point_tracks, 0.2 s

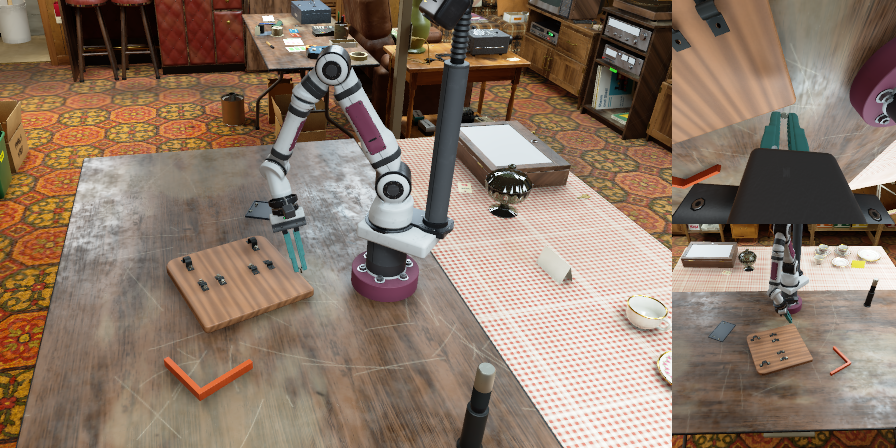R -88 101 1458, 22 95 22, 97 -24 7, 8. Camera 932, 3 -85 -52
0: (286.7, 217.6, 1.432)
1: (293.0, 266.3, 1.457)
2: (304.4, 263.4, 1.459)

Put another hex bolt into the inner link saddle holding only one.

0: (281.0, 215.4, 1.432)
1: (287.5, 258.9, 1.487)
2: (295.4, 256.7, 1.490)
